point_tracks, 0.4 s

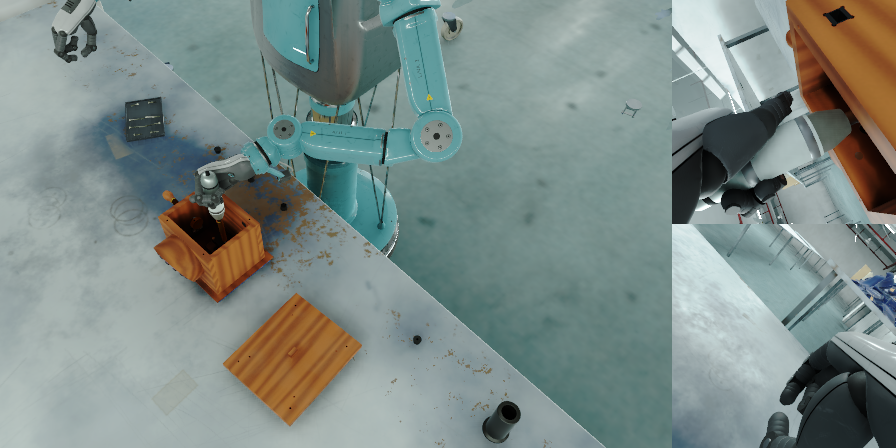R -571 -366 1261, -12 70 70, -59 52 -62, 3, tips 18 34 107, 18 60 108, 6 43 74. L -252 -11 1063, -30 92 -23, 95 28 -12, 0, tips 64 -96 78, 21 -30 75, 4 -29 62. Base. Camera 1042, 1 -59 -80
0: (67.0, 6.2, 1.176)
1: (83.1, 56.8, 1.268)
2: (74.1, 60.3, 1.253)
3: (0.018, 0.034, 0.107)
4: (0.018, 0.060, 0.108)
5: (0.006, 0.043, 0.074)
10: (223.2, 159.7, 1.092)
11: (205.8, 218.5, 1.062)
12: (196.0, 215.5, 1.065)
13: (0.064, -0.096, 0.078)
14: (0.021, -0.030, 0.075)
15: (0.004, -0.029, 0.062)
base: (0.000, 0.000, 0.000)

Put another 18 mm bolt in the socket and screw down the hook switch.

0: (67.1, 6.0, 1.176)
1: (83.1, 56.6, 1.268)
2: (74.3, 60.1, 1.254)
5: (0.006, 0.044, 0.075)
10: (223.8, 161.3, 1.095)
11: (206.6, 220.1, 1.066)
12: (196.8, 217.1, 1.068)
13: (0.064, -0.096, 0.079)
14: (0.022, -0.031, 0.067)
15: (0.005, -0.034, 0.058)
